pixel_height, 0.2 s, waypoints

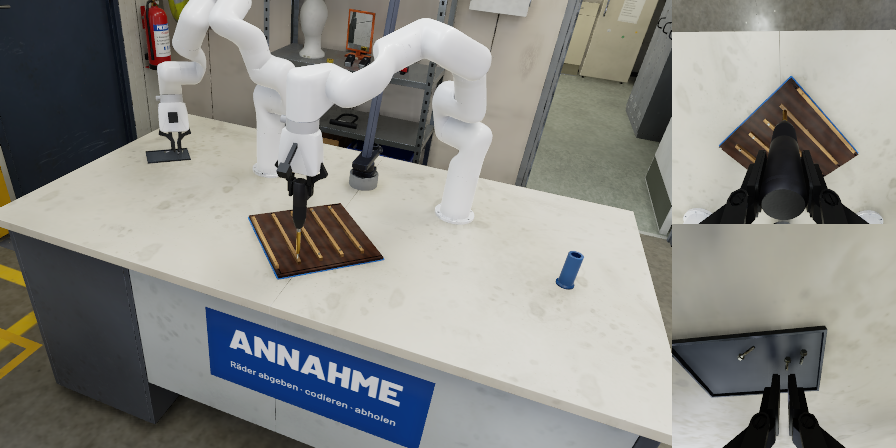R -523 762 1710, 9 96 -28, 96 -1 27, 8. L -43 577 1094, 1 100 -1, -93 1 36, 35. Camera 805, 4 52 85, 100 -7 0

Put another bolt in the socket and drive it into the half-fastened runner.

R175144043500500500501 L300187227500500500465
